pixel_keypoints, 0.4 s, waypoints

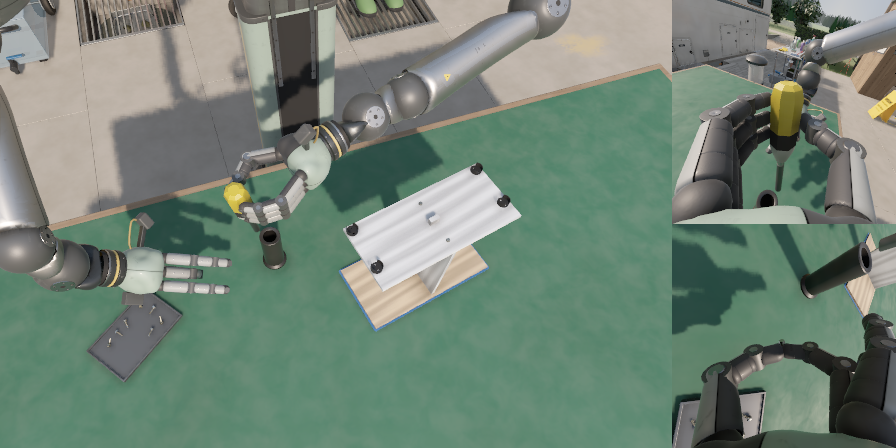R -260 92 880, 63 13 76, 77 -2 -64, 0, tips 0 -9 128, 23 88 140, 0 4 130, -23 94 136. L -139 -38 715, -80 57 -18, -60 -76 25, 27, tips 0 24 144, 23 -21 146, 0 -21 147, -23 -21 147. Base. Camera 1634, 2 -49 -87

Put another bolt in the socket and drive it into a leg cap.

R311547535378547504380553500t500502498i500499501m500497498r500499501 L472396499402448497413472502t500475490i500513496m500515495r500516495 B500500500
